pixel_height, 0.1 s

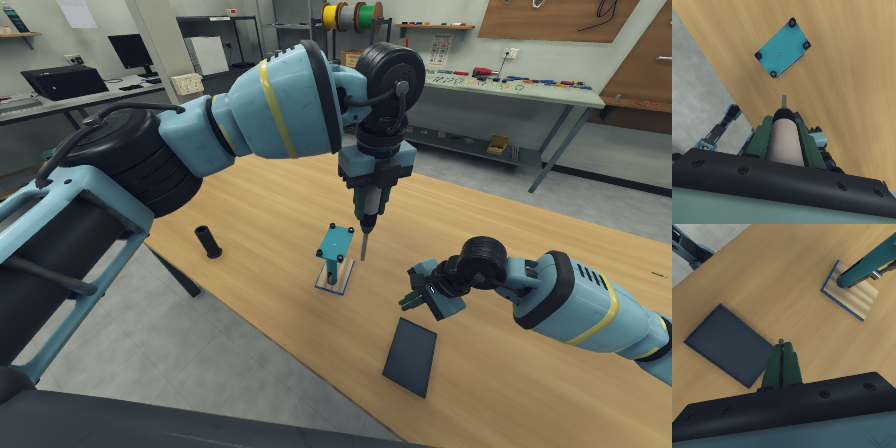R 166 502 253, -41 91 9, -40 -27 87, 2. L 63 270 322, 0 100 0, 94 0 34, 32. Base. Camera 601, 0 69 72, 100 0 0

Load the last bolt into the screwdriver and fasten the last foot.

R398296113491518520498 L375213334500507500490
